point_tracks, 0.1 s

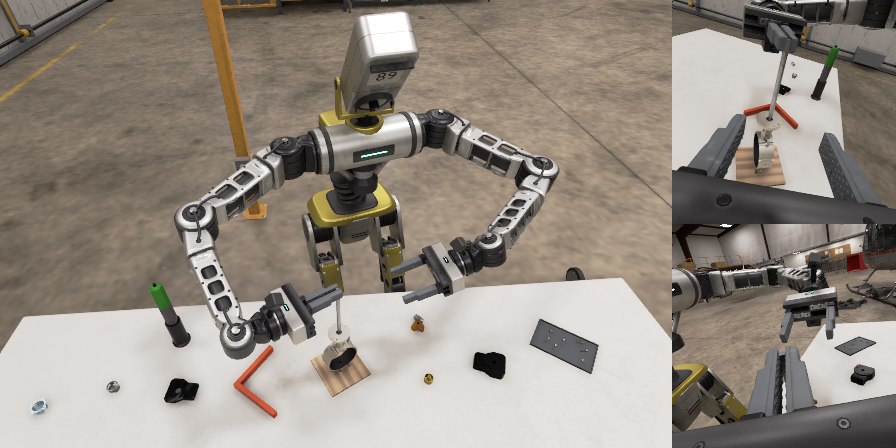R -3 141 817, 86 -35 37, 51 55 -66, 5. L 145 133 877, -93 37 2, -23 -63 74, 70. Base. Camera 944, -3 -76 -65
0: (280.4, 317.2, 0.773)
1: (330.5, 287.5, 0.826)
2: (336.8, 295.8, 0.809)
10: (451.8, 263.5, 0.875)
11: (394.0, 268.7, 0.911)
12: (408.4, 299.1, 0.844)
base: (0.000, 0.000, 0.000)

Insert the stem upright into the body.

0: (280.6, 318.3, 0.776)
1: (331.3, 289.6, 0.827)
2: (336.2, 296.0, 0.813)
10: (451.8, 263.5, 0.875)
11: (393.9, 268.7, 0.911)
12: (408.4, 299.1, 0.844)
